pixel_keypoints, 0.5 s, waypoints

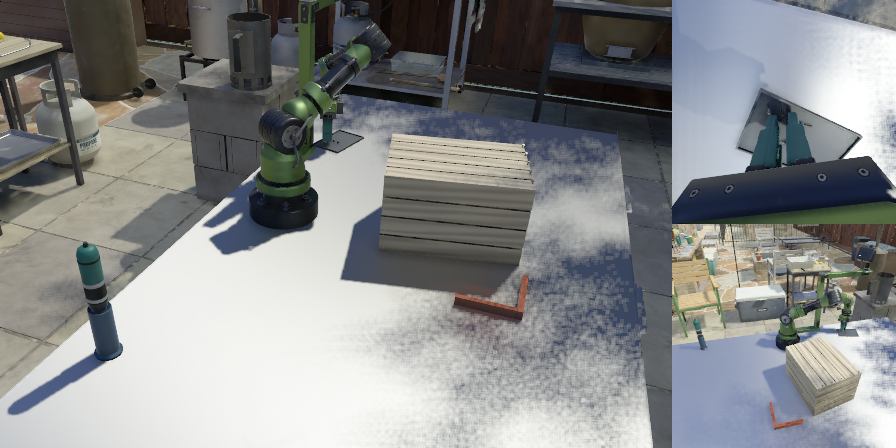R -28 -271 1849, -4 86 51, -3 -51 86, 12. Camera 745, 3 -86 -51

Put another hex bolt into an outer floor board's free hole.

R491316502490375502490368502
